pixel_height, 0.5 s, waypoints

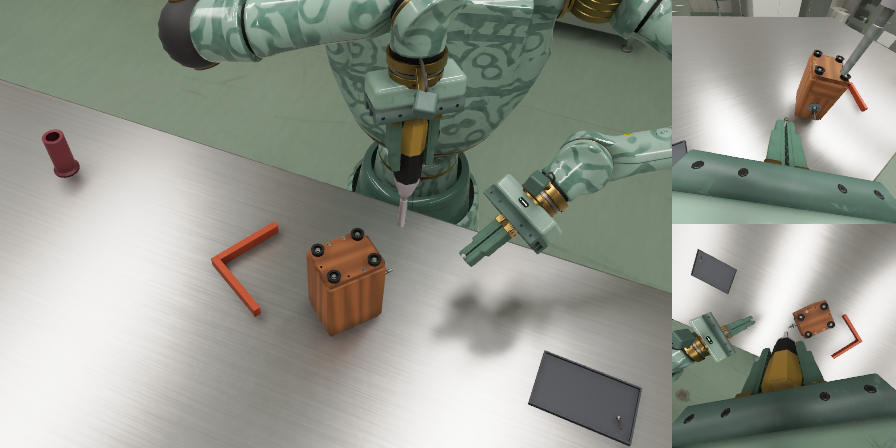R 97 607 603, 3 99 -13, -97 0 -25, 33. L 202 794 585, -74 54 -39, -46 2 89, 2. Base. Camera 933, 0 78 63, 100 0 0

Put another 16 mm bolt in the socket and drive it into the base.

R414154323501500500467 L418229151482500537498 B500500500
